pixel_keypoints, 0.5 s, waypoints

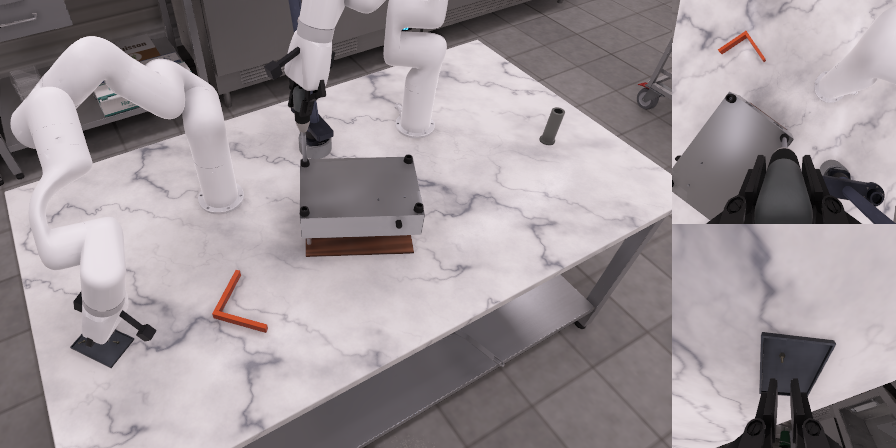R -497 228 1121, -33 55 77, -28 72 -64, 13. L -78 -277 1176, -22 77 60, -63 -58 52, 36. Camera 1049, 0 -66 -75

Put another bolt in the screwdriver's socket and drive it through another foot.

R269621500 L474239500457309498469323502
